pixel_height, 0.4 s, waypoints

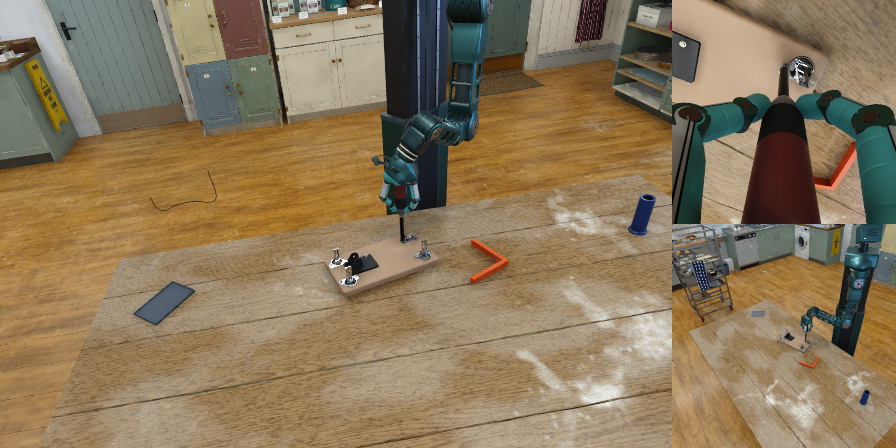R 110 718 1110, -2 100 1, 97 2 26, 24, tips 0 -21 152, 17 10 151, -18 10 152. Base. Camera 870, -6 56 82, 99 11 0

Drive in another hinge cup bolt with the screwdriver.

R400207146500500500485t500521489i475483482m527484482 B500500500
